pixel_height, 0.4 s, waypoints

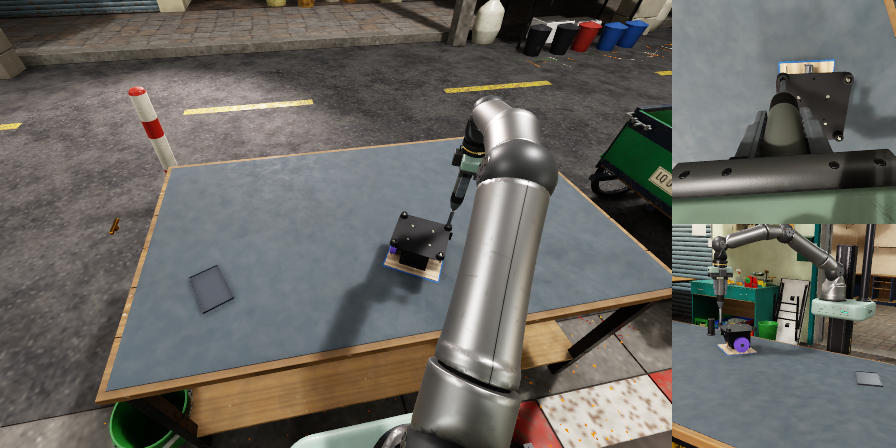R 352 568 697, -1 100 -1, -33 -1 -94, 35. Base. Camera 840, 0 71 70, 100 0 0

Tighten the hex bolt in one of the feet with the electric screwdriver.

R461186277501500499491
